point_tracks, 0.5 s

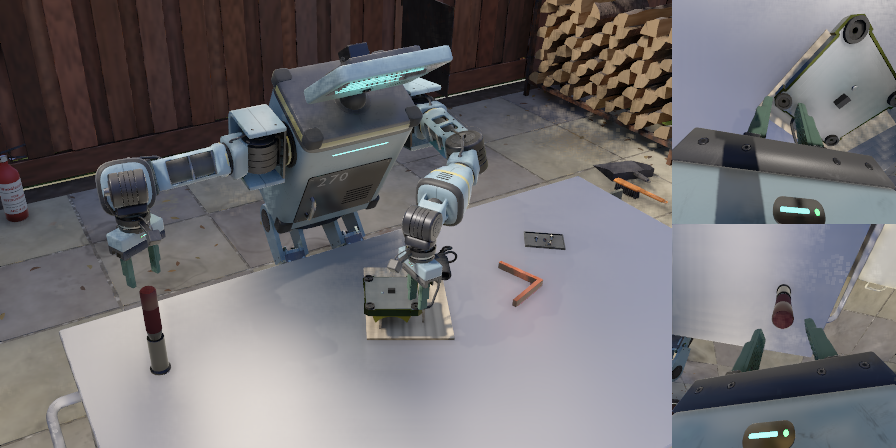R -410 107 1577, 1 85 52, -60 42 -68, 56. L 191 176 1741, 0 86 52, -48 -45 75, 32. Base. Camera 1170, 0 -86 -52
0: (133.9, 225.1, 1.514)
1: (156.1, 264.9, 1.603)
2: (128.4, 281.7, 1.551)
10: (419.2, 255.5, 1.679)
11: (410.2, 292.3, 1.761)
12: (422.7, 304.1, 1.721)
base: (0.000, 0.000, 0.000)

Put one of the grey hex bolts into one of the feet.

0: (134.1, 224.9, 1.515)
1: (156.3, 264.8, 1.603)
2: (128.5, 281.5, 1.551)
10: (439.2, 235.1, 1.706)
11: (426.5, 274.7, 1.779)
12: (444.7, 281.6, 1.754)
